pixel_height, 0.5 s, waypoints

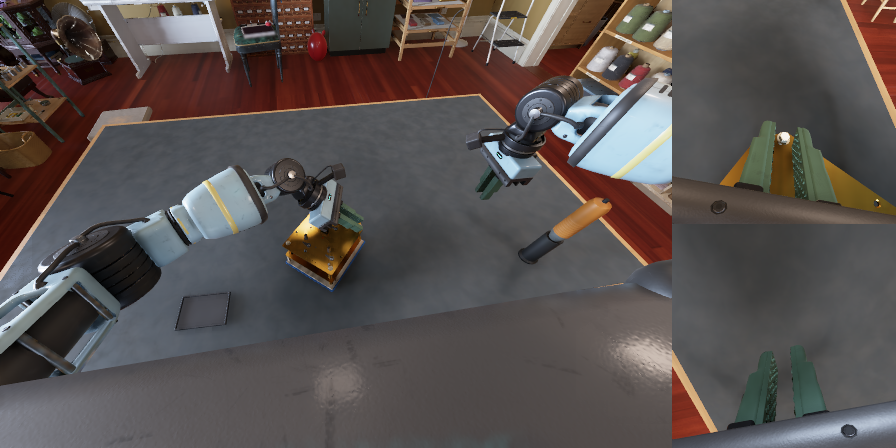R 349 419 389, 0 100 0, -12 0 99, 14. L 52 483 342, 76 64 -9, -12 0 -99, 17. Camera 592, 0 82 57, 100 0 0

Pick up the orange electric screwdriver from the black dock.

R483190172 L355220115
